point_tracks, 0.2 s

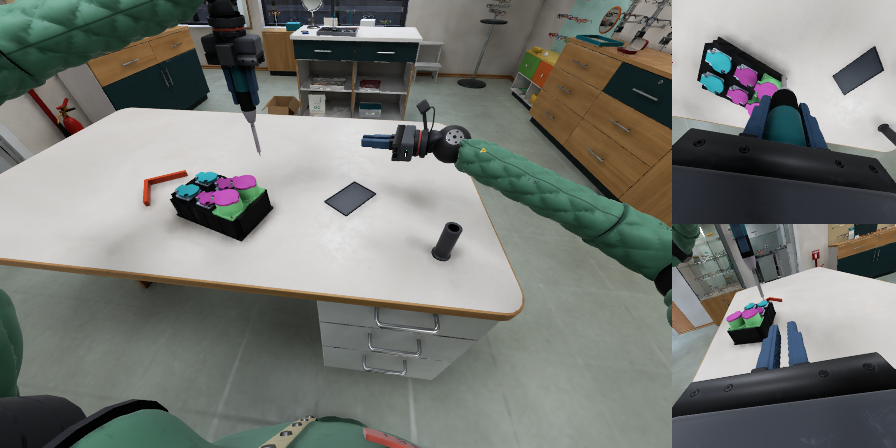R 82 -221 656, -95 -14 27, 29 -68 67, 11. L -215 -299 588, 0 69 72, 99 9 -8, 36. Base. Camera 522, 0 -70 -72
0: (412.6, 142.0, 0.623)
1: (364.6, 142.5, 0.645)
2: (367.0, 137.3, 0.666)
10: (229.6, 35.1, 0.502)
11: (256.3, 98.1, 0.586)
12: (233.9, 97.0, 0.591)
base: (0.000, 0.000, 0.000)

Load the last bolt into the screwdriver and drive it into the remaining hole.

0: (415.9, 141.3, 0.621)
1: (367.6, 141.8, 0.643)
2: (369.9, 136.5, 0.664)
10: (204.2, 40.6, 0.501)
11: (233.1, 102.9, 0.586)
12: (213.4, 101.8, 0.590)
base: (0.000, 0.000, -0.001)
